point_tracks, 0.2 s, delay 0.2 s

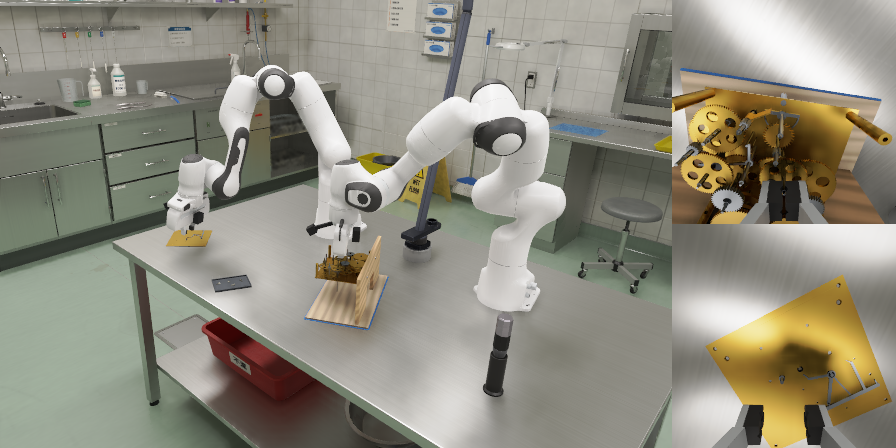R -544 19 2011, -18 87 45, 42 -35 84, 31. L 17 86 1649, -5 92 38, 11 -38 92, 2. Camera 858, 3 -92 -39
0: (189.1, 199.0, 1.957)
1: (182.7, 230.6, 1.990)
2: (191.6, 225.7, 2.032)
10: (342.7, 214.5, 1.603)
11: (340.9, 249.8, 1.660)
12: (340.1, 253.0, 1.639)

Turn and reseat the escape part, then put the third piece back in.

10: (343.1, 215.2, 1.601)
11: (340.9, 250.2, 1.659)
12: (340.2, 253.2, 1.640)
